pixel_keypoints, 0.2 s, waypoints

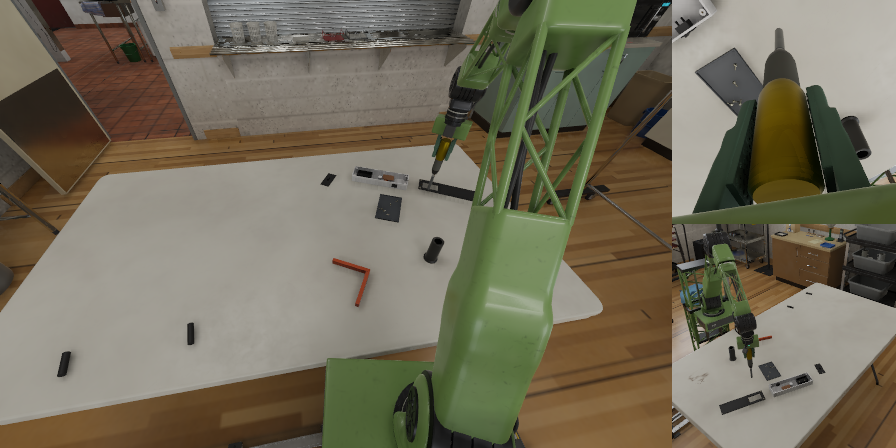R 377 -240 921, -8 74 66, 87 38 -32, 35. Base. Head 2 48. Camera 747, 0 -67 -74

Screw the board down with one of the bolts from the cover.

R612346545597392537601395548
